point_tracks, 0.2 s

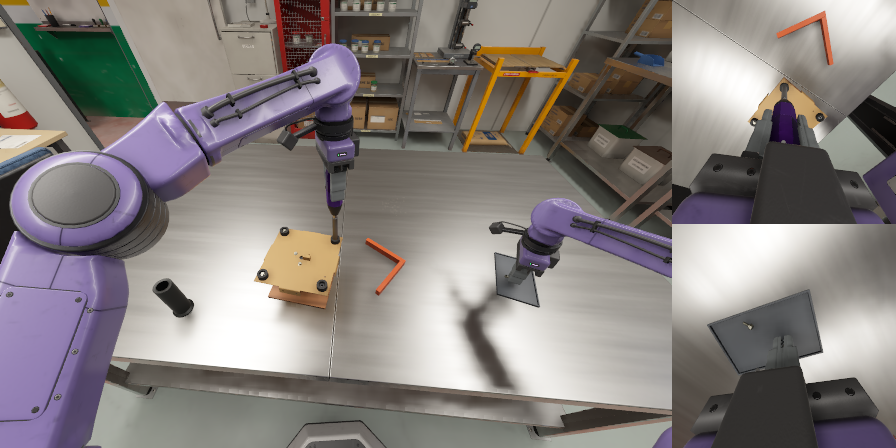R 473 141 643, 9 74 66, -50 61 -62, 3. L -3 -75 526, 1 71 70, 30 67 -68, 34. Base. Head -3 45. Camera 583, 0 -71 -71
0: (535.7, 245.4, 0.563)
1: (514.9, 273.3, 0.650)
2: (514.6, 279.7, 0.636)
10: (332.7, 134.3, 0.441)
11: (337.2, 195.6, 0.508)
12: (329.8, 181.3, 0.544)
base: (0.000, 0.000, 0.000)
head: (-0.046, 0.786)

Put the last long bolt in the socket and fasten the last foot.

0: (533.3, 241.8, 0.539)
1: (504.2, 272.4, 0.624)
2: (504.8, 278.1, 0.610)
10: (335.0, 122.6, 0.416)
11: (339.1, 187.0, 0.486)
12: (331.4, 175.3, 0.515)
head: (-0.049, 0.786)
